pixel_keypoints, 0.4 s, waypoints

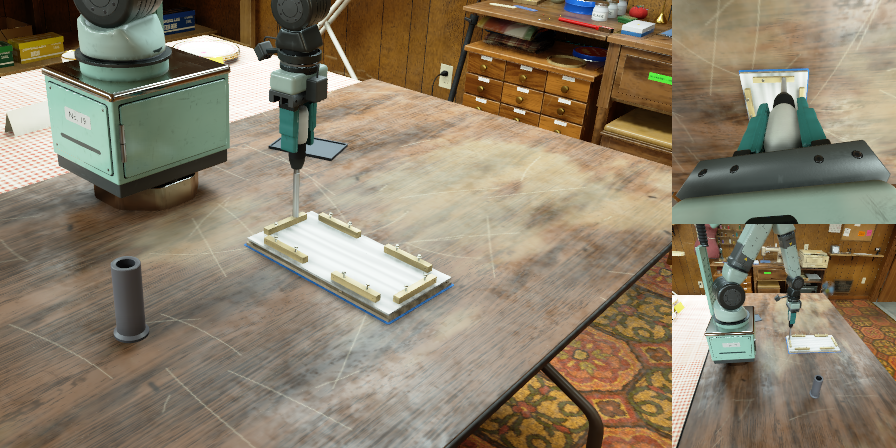R -64 -139 1323, -5 89 46, 56 -36 75, 35. Camera 655, 5 -89 -46

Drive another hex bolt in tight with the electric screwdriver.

R464263497453374500469363495
